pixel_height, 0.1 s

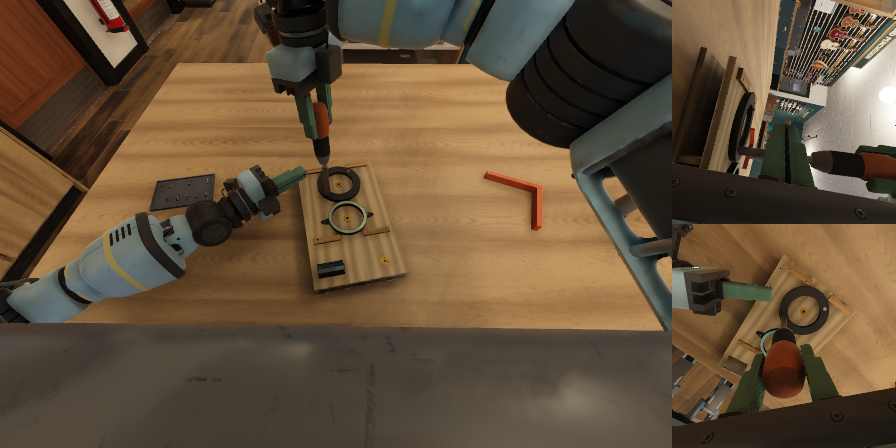R -30 259 355, 9 99 -7, 52 1 85, 36. L -81 390 363, 79 0 61, 0 -100 0, 2. Base. Camera 483, 0 86 51, 100 0 0

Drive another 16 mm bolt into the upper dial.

R317124223500500501464 L299173093500500500498 B500500500
